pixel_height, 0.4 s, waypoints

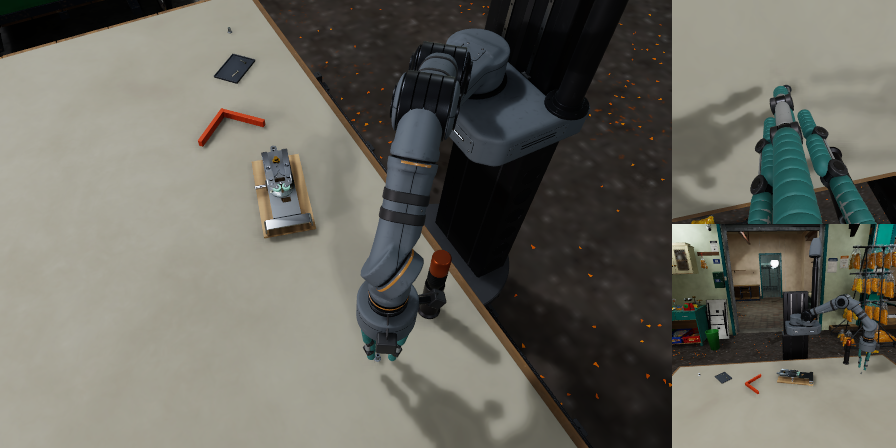R 72 966 409, 1 100 0, -83 0 56, 30. Base. Camera 1025, -1 81 59, 100 2 0

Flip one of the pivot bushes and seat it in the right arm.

R381349052500500500496
